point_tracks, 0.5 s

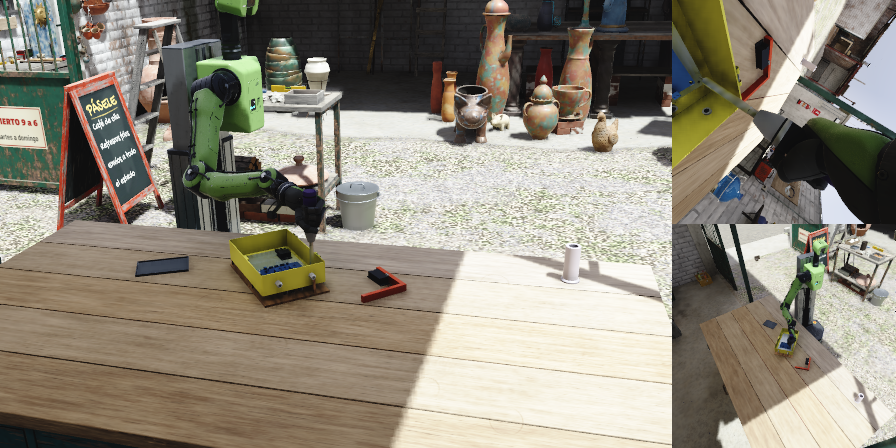R -68 5 1733, 0 49 -87, 99 9 5, 0, tips 37 65 102, 20 35 72, 5 34 71, -9 30 67. Base. Camera 1590, -3 -93 -37
0: (309.4, 202.9, 1.838)
1: (304.1, 224.6, 1.733)
2: (312.1, 225.3, 1.734)
3: (0.037, 0.065, 0.102)
4: (0.020, 0.035, 0.072)
5: (0.005, 0.034, 0.071)
6: (-0.009, 0.030, 0.067)
base: (0.000, 0.000, 0.000)

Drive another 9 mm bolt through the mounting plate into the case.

0: (309.4, 198.6, 1.828)
1: (302.9, 220.0, 1.723)
2: (310.8, 220.9, 1.724)
3: (0.035, 0.066, 0.101)
4: (0.022, 0.045, 0.055)
5: (0.006, 0.043, 0.056)
6: (-0.010, 0.041, 0.054)
